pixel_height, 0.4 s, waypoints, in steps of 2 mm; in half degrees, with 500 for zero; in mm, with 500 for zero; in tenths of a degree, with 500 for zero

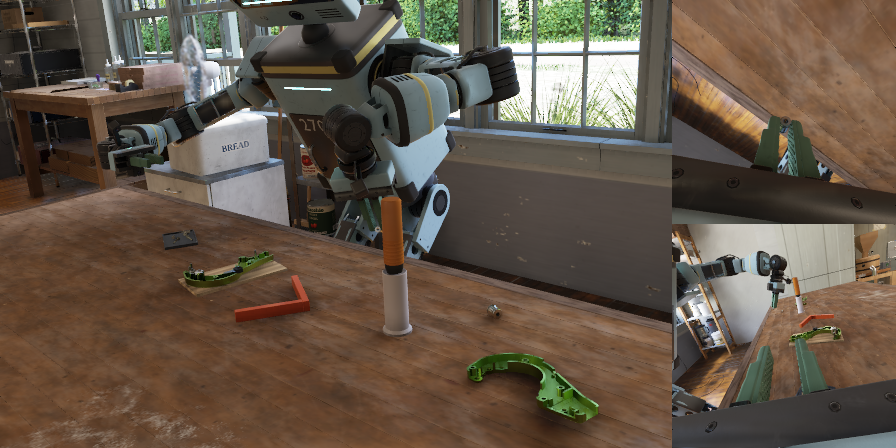R -476 319 1642, 72 0 -70, -70 0 -72, 26. L 50 388 1229, 22 94 27, -94 13 31, 11. Base. Camera 1264, -2 30 95, 100 7 0

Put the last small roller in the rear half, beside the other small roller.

R152161472500500500499 L313220442450491507489 B500500500
